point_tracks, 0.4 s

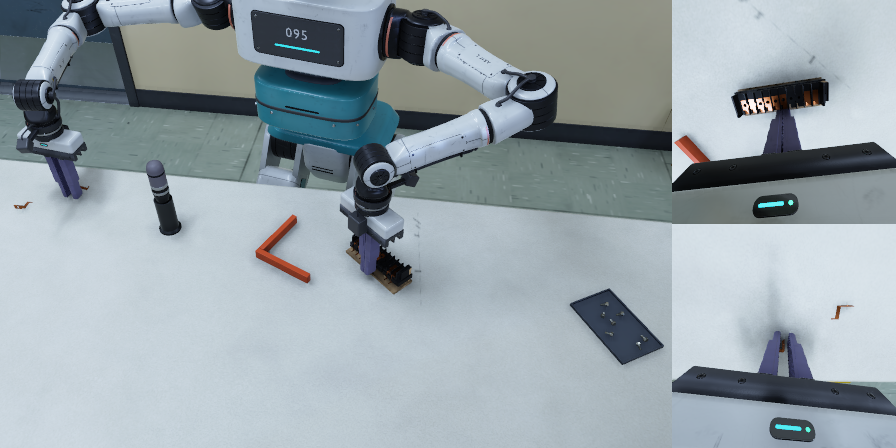R -609 -76 1425, 0 71 70, -96 -19 19, 14. L 65 85 1246, 0 72 69, 64 54 -55, 0. Base. Camera 961, 0 -71 -70
0: (54.3, 148.8, 1.341)
1: (77.4, 191.5, 1.422)
2: (64.4, 188.9, 1.428)
10: (369.7, 222.3, 1.163)
11: (370.5, 268.0, 1.241)
12: (363.9, 262.3, 1.252)
base: (0.000, 0.000, 0.000)

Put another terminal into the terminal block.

0: (54.3, 148.8, 1.341)
1: (74.8, 191.0, 1.423)
2: (67.1, 189.5, 1.427)
10: (369.7, 222.6, 1.163)
11: (370.6, 268.3, 1.241)
12: (363.9, 262.5, 1.252)
